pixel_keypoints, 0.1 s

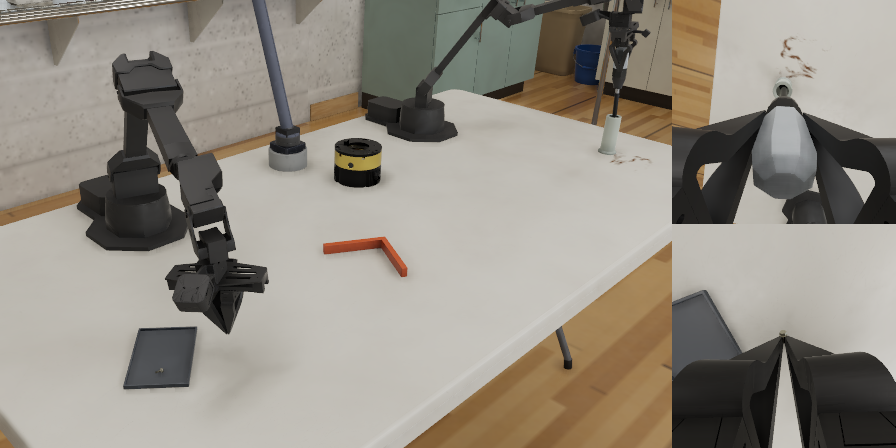R -171 163 1123, 8 89 45, 98 1 -20, 2. L 747 -415 1882, 5 90 43, -52 39 -76, 33. Camera 703, 2 -89 -45

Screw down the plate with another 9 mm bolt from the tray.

R402544515410640515420641515 L785182490779255491784250487
